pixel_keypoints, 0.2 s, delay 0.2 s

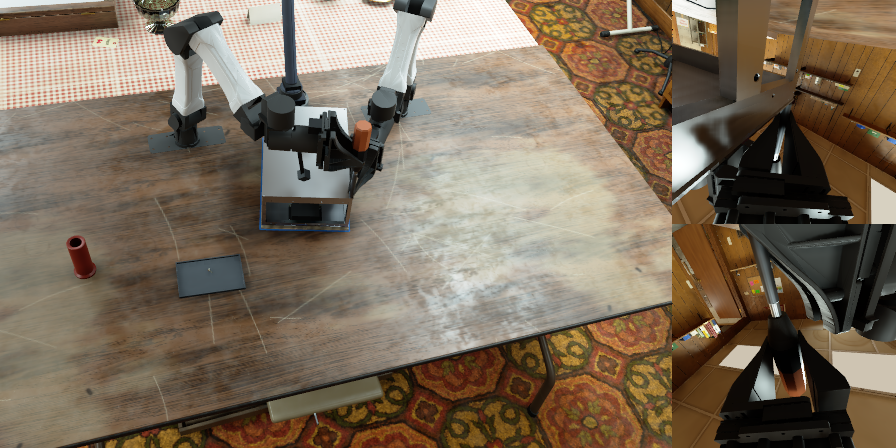R 47 -144 1489, 100 7 6, 2 -77 64, 36. L 38 -80 1572, -37 77 -52, 93 34 -16, 10. Camera 2071, 9 -62 -78

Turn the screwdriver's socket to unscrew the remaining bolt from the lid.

R466394500520411502520389498 L532391501520449501511445499
